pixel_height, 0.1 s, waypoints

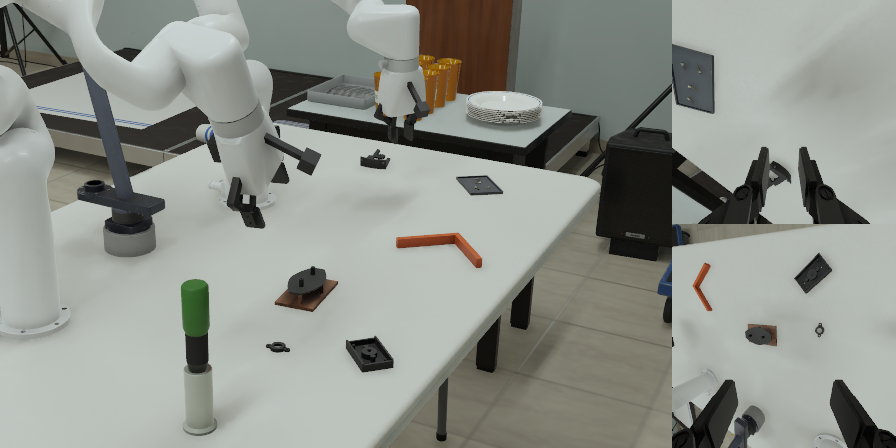R -95 528 1409, 23 90 36, -33 43 -84, 89. L 158 644 2171, 4 99 11, -90 8 -42, 31. Camera 786, 1 37 93, 100 -2 0

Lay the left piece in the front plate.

R267203250525558522500 L381132108501446492500
